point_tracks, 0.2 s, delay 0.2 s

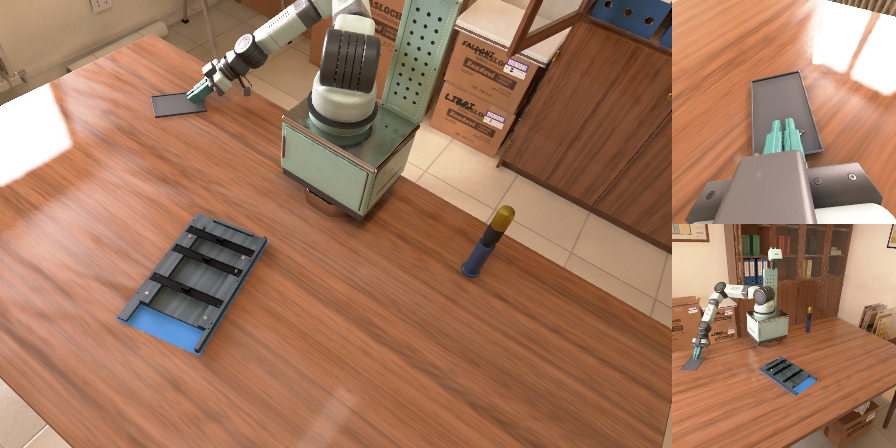R -424 -379 1416, -82 51 25, -31 -77 55, 6. Camera 1703, 12 -62 -78
0: (223.1, 71.8, 1.385)
1: (193.1, 98.5, 1.408)
2: (191.8, 93.0, 1.423)

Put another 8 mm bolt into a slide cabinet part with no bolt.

0: (223.2, 72.8, 1.388)
1: (193.1, 99.1, 1.411)
2: (192.0, 94.1, 1.424)
